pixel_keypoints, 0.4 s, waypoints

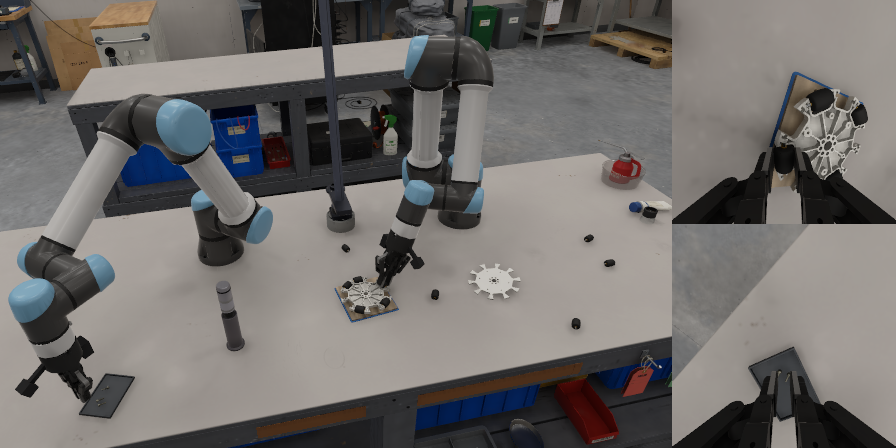R -568 371 1065, 4 83 56, -83 -28 48, 13. L 145 158 1396, -30 89 34, -74 1 -67, 22. Camera 958, -4 -83 -56

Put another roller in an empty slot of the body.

R226692500 L561525503541581499554579504
